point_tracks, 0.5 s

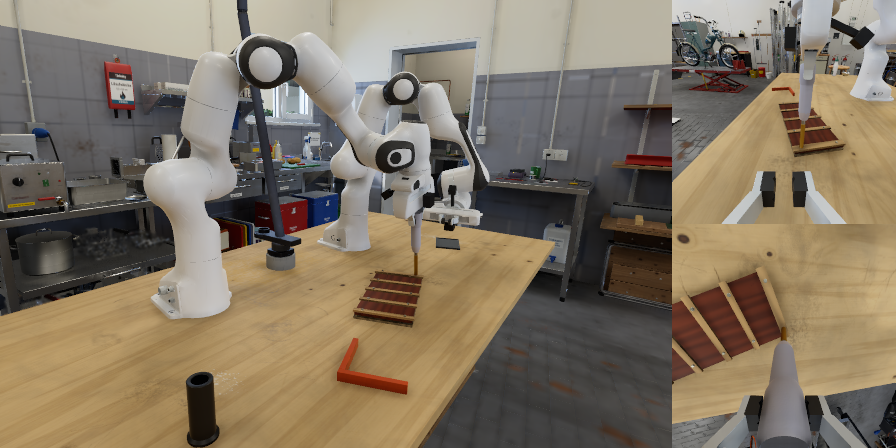R 237 -16 1161, 10 92 38, 58 -36 73, 34. L 377 -9 1336, -45 33 -83, -89 -13 43, 14. Camera 464, 2 -97 -23
0: (413.9, 178.6, 1.116)
1: (410.7, 220.9, 1.142)
2: (418.7, 214.5, 1.181)
10: (452.6, 209.6, 1.435)
11: (440.7, 219.6, 1.343)
12: (450.7, 220.9, 1.328)

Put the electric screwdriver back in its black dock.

0: (402.3, 186.1, 1.067)
1: (404.4, 226.9, 1.114)
2: (411.2, 218.6, 1.143)
10: (452.6, 209.6, 1.435)
11: (440.7, 219.6, 1.342)
12: (450.7, 220.9, 1.328)
